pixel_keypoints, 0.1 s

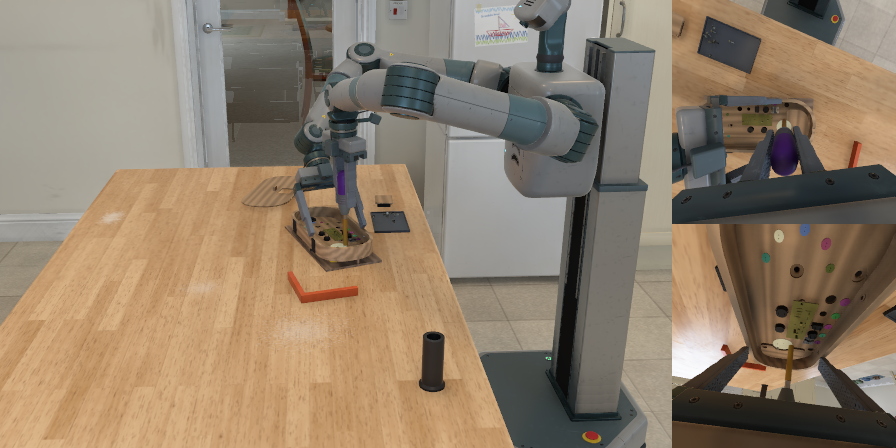R 2 6 2011, 27 89 -36, 93 -14 34, 128. L 23 -58 1969, 3 93 37, 53 30 -79, 34. Base. Camera 1562, -1 -93 -36

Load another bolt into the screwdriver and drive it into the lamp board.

R487440500 L507397501513471503504463499 B500500500
